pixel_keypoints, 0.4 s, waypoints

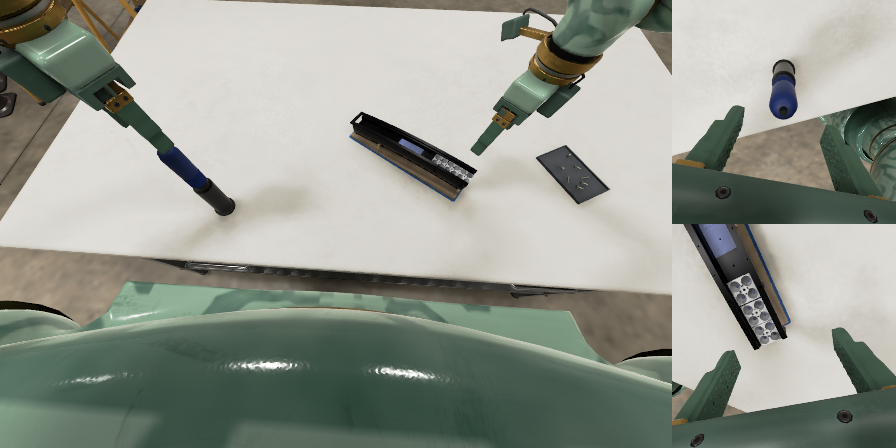R 299 -169 422, 0 36 93, 76 -61 24, 85. L -264 -129 304, 0 36 93, 83 52 -20, 70. Base. Camera 484, 0 -36 -93

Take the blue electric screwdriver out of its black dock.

L223237603339393567298353564 B500500500
